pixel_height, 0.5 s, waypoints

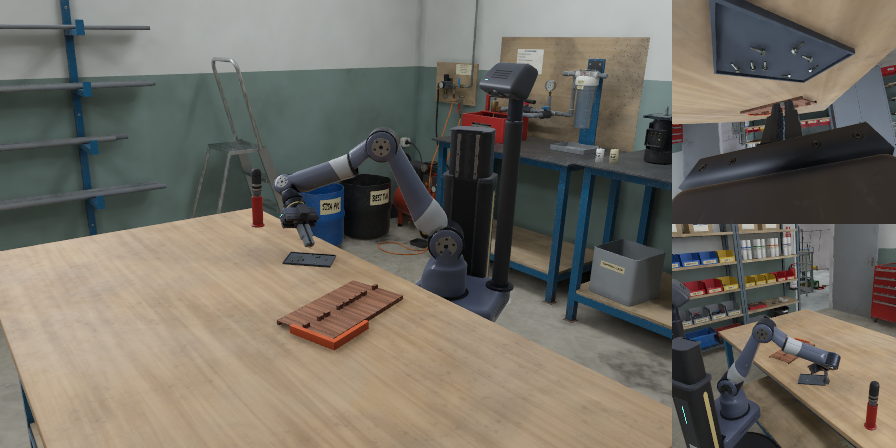R -80 595 1713, 34 58 -74, 86 11 49, 6. Base. Camera 660, 0 30 95, 100 0 0

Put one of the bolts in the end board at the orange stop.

R304246084494443553498 B500500500
